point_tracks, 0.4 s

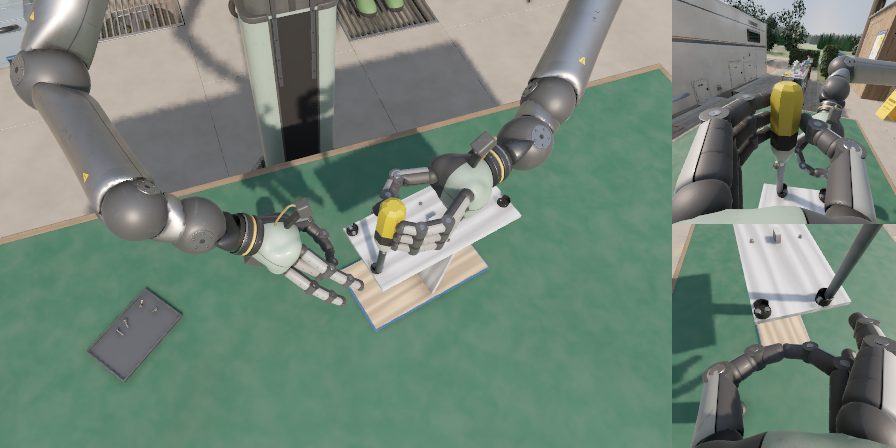R -5 45 766, 77 18 61, 27 77 -57, 0, tips 0 -8 128, 23 77 145, 0 4 130, -23 78 145. L 76 -4 606, -83 48 -30, -56 -72 40, 27, tips 0 24 144, 23 -21 146, 0 -20 146, -23 -20 147. Base. Camera 1634, 2 -49 -87
0: (268.5, 238.5, 0.692)
1: (330.2, 245.7, 0.771)
2: (333.5, 255.7, 0.760)
3: (0.000, -0.008, 0.128)
4: (0.023, 0.077, 0.145)
5: (0.000, 0.004, 0.130)
6: (-0.023, 0.078, 0.145)
10: (463.9, 178.0, 0.642)
11: (383.0, 207.0, 0.615)
12: (405.4, 233.3, 0.596)
13: (0.000, 0.024, 0.144)
14: (0.023, -0.021, 0.146)
15: (0.000, -0.020, 0.146)
16: (-0.023, -0.020, 0.147)
base: (0.000, 0.000, 0.000)

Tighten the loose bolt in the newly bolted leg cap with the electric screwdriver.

0: (268.5, 238.8, 0.692)
1: (330.2, 245.9, 0.771)
2: (333.6, 255.9, 0.760)
3: (0.000, -0.004, 0.126)
4: (0.023, 0.077, 0.146)
5: (0.000, -0.003, 0.126)
10: (463.7, 178.5, 0.643)
11: (386.4, 211.5, 0.613)
12: (401.7, 229.5, 0.601)
13: (0.000, -0.001, 0.134)
14: (0.023, -0.006, 0.140)
15: (0.000, -0.008, 0.142)
16: (-0.023, -0.007, 0.143)
